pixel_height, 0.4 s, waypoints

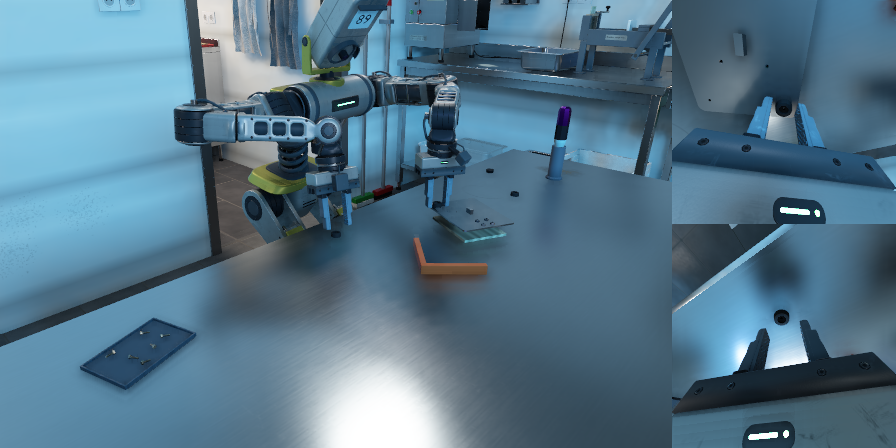R 2 484 1119, 10 98 -18, 87 0 49, 44. L 247 473 1218, 0 100 0, -98 0 -21, 33. Base. Camera 521, 0 40 92, 100 0 0

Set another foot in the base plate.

R336227022 L436201047500500500501 B500500500
